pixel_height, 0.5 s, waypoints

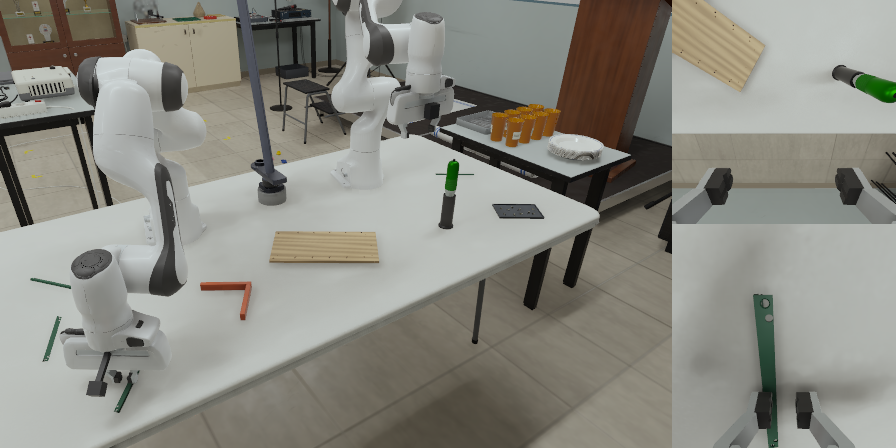R -432 768 722, 0 100 -1, -100 0 1, 18. L 221 428 1263, 0 100 0, 83 0 55, 80. Camera 786, 0 49 87, 100 0 0

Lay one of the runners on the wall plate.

R132376016
